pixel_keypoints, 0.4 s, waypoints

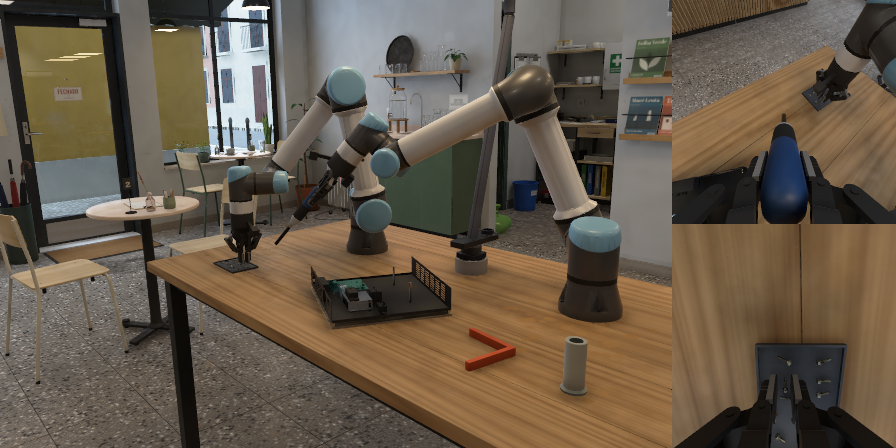R -305 106 1947, 3 97 22, -81 15 -57, 13. L -61 -79 1719, -62 73 29, 1 -36 93, 32. Camera 567, -3 -97 -22

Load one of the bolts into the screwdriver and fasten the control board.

R405496500411547499405548502 L503412500479456491478460509
